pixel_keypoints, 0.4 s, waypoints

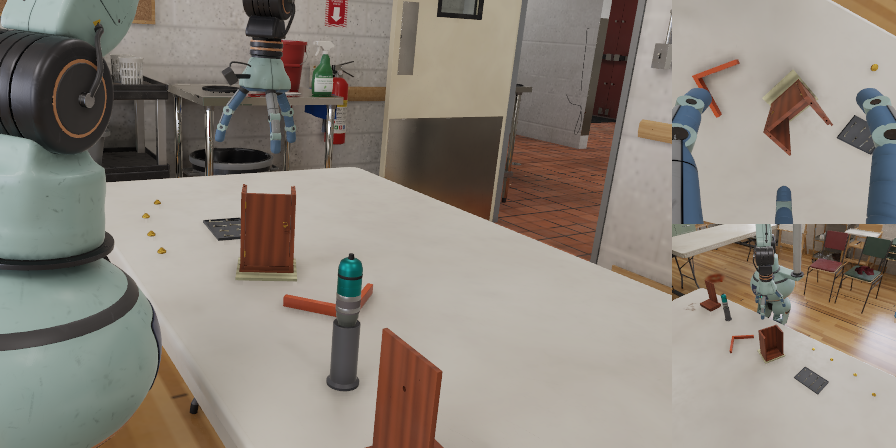R -138 -160 1214, -7 96 26, -38 -27 88, 142, tips 0 -82 147, 71 41 147, -71 41 147. Base. Camera 494, 6 -95 -29

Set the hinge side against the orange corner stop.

R435317550432421550435396553i500500500m500500500 B500500500
